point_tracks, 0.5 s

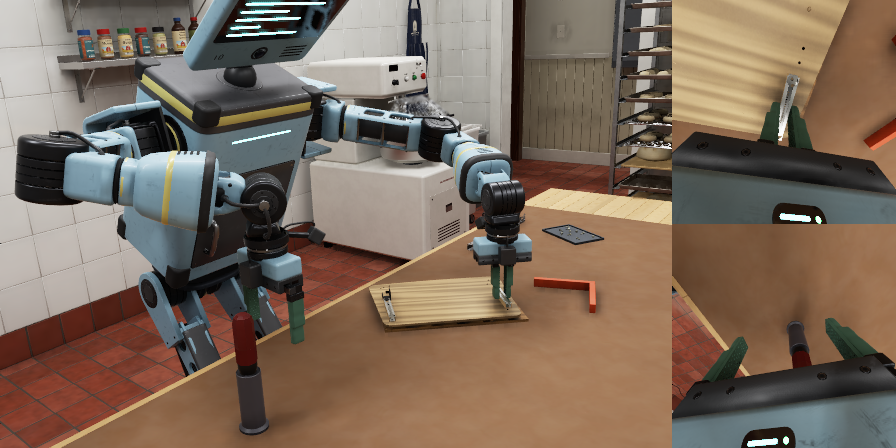R -99 160 1024, 6 95 29, 65 18 -73, 110. L 355 145 1361, 7 95 29, 100 -8 3, 13. Base. Camera 1352, -6 -96 -29
0: (266.9, 252.2, 0.989)
1: (251.1, 310.9, 1.072)
2: (298.2, 334.9, 0.977)
10: (501.2, 237.7, 1.326)
11: (508.2, 290.3, 1.362)
12: (493.0, 291.5, 1.361)
base: (0.000, 0.000, 0.000)

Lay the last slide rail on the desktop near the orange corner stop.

10: (504.4, 240.7, 1.329)
11: (508.4, 293.3, 1.364)
12: (499.1, 294.1, 1.363)
